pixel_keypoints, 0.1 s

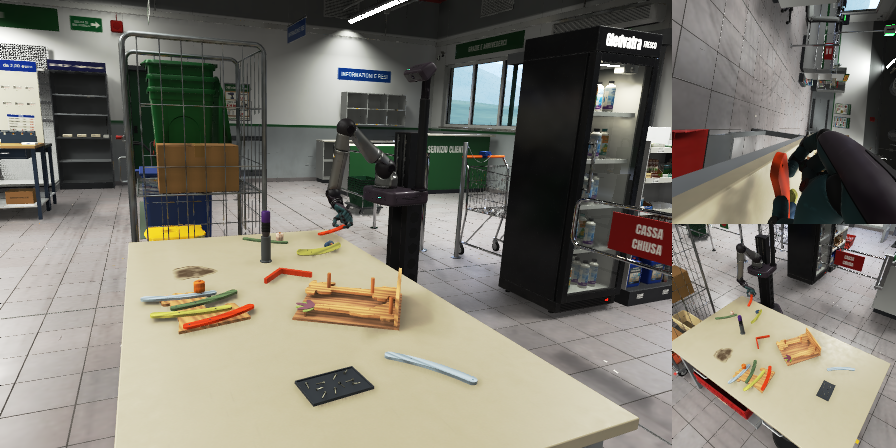R 21 21 2329, -34 77 -53, 90 10 -42, 12, tips 17 28 107, 17 65 108, 6 45 63, -10 43 56, -22 42 51. Base. Camera 573, 3 -98 -22

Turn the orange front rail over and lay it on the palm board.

R511478499502504498505505501t500510496i502489495m500500500r500500500l500500500 B498550465
